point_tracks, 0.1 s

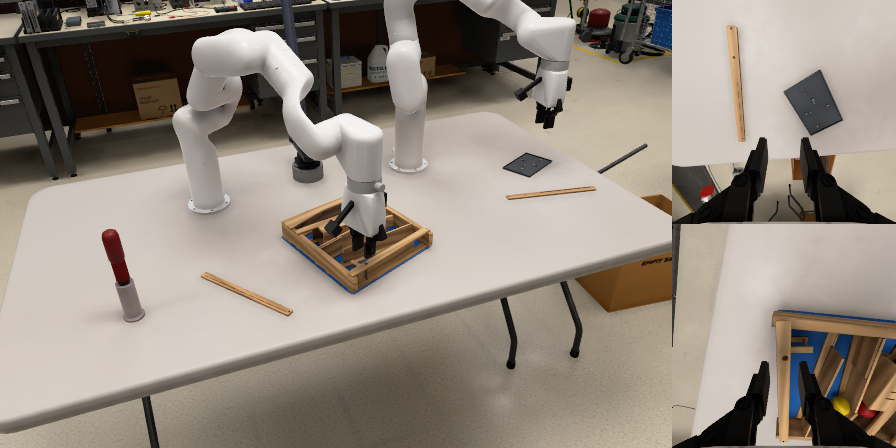R 64 45 1268, 2 85 53, -67 -38 63, 31. L 621 -315 1646, 4 84 54, -23 -52 83, 35. Camera 833, -4 -84 -53
0: (363.4, 197.1, 1.204)
1: (370.9, 247.3, 1.252)
2: (355.2, 238.2, 1.285)
10: (551.3, 77.0, 1.582)
11: (539.4, 113.6, 1.669)
12: (549.4, 120.2, 1.623)

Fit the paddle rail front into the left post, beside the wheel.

10: (550.3, 91.1, 1.563)
11: (538.5, 127.5, 1.650)
12: (548.2, 134.5, 1.604)
